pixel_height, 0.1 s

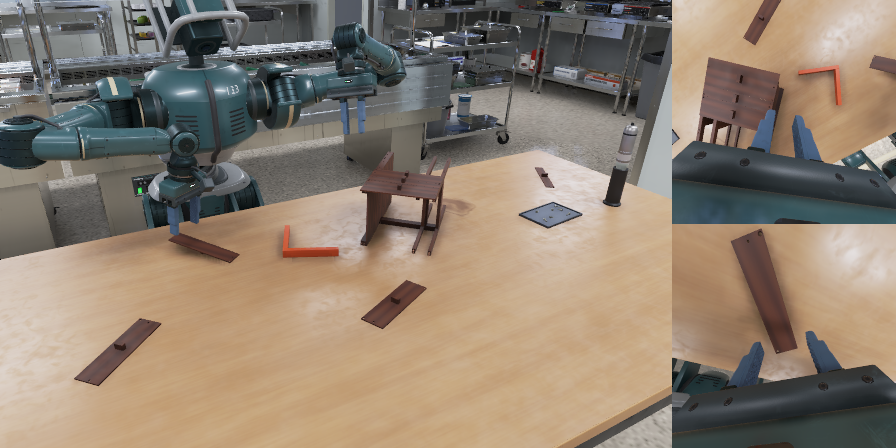R -357 549 1090, -12 99 4, -44 -2 -90, 60. L 42 349 1189, 6 93 -35, -95 16 28, 26. Base. Camera 621, 0 45 89, 100 0 0

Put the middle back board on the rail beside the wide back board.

R186230052503492501500 L353128272500500500500 B500500500
